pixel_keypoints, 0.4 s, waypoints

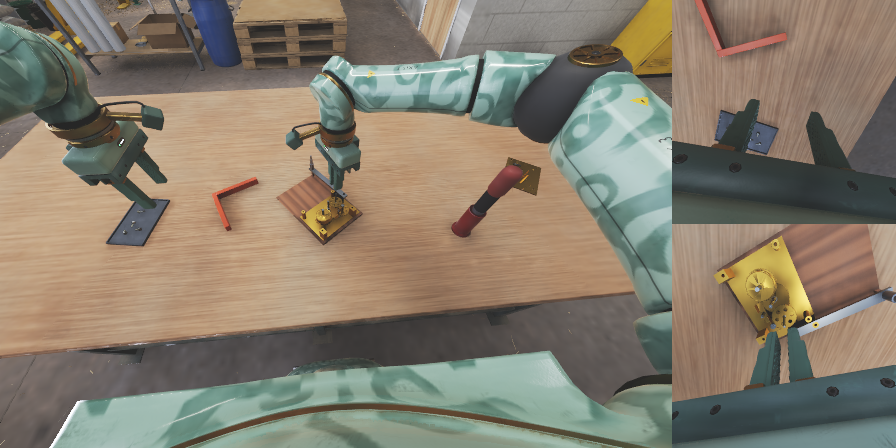R 0 -101 538, -2 56 83, -49 -73 48, 10. L -352 -66 431, 0 54 84, 8 84 -54, 54. Base. Camera 510, 0 -54 -84

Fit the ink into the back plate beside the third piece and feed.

R501372507502443505497431505 L262367500310470500324427500 B500499500
